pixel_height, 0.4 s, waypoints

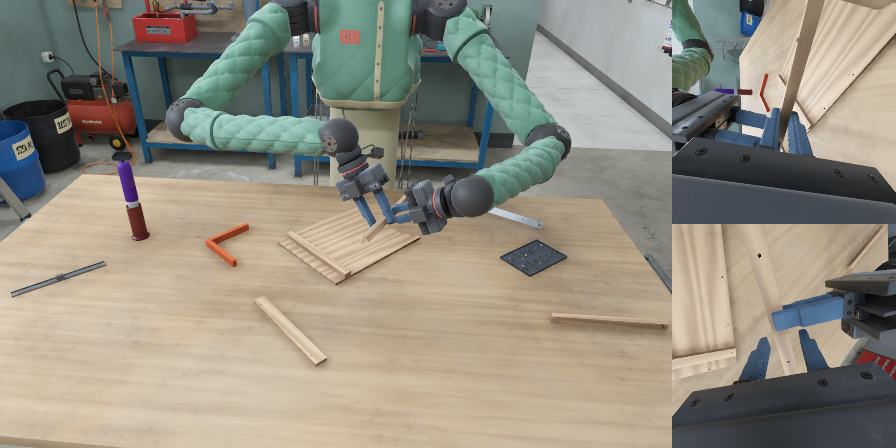R 104 596 984, 47 84 -28, 72 -54 -43, 41. L 130 600 1006, -74 50 45, 42 87 -26, 12. Base. Camera 760, 0 53 85, 100 0 0

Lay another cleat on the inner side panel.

R380218165500500500460 L390215160500500500488 B500500500
